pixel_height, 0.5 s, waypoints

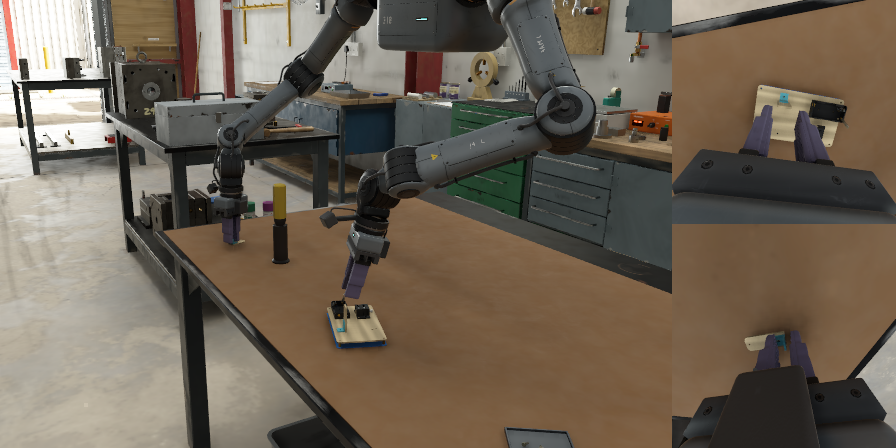R -298 568 1723, -3 100 -5, -52 -6 -85, 18. L 33 487 1160, -26 97 -4, -14 0 99, 31. Base. Camera 594, 0 29 96, 100 -1 0

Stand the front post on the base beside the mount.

R230237023500500500482 L350287107 B500500500
